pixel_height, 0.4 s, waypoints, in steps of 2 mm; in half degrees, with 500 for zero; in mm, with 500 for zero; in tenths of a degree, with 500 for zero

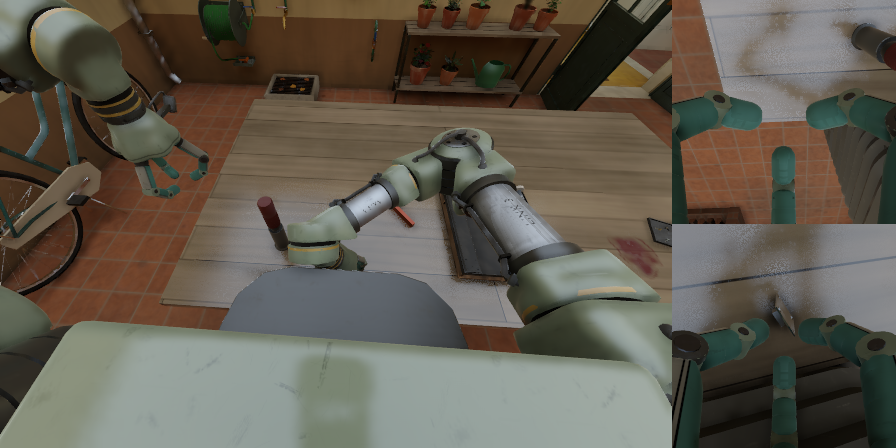R 29 543 189, 27 96 9, 76 -16 -63, 26, tips 0 -21 146, 18 10 146, -18 11 146. L -315 347 319, 1 100 0, 92 0 40, 34, tips 0 25 133, 21 -13 132, -22 -13 132. Base. Camera 1369, 0 85 53, 100 0 0

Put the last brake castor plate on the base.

R349277395501500501500t500500500i500501500m500500500 L182181511500500500499t500500500i500500500m500500500 B500500500
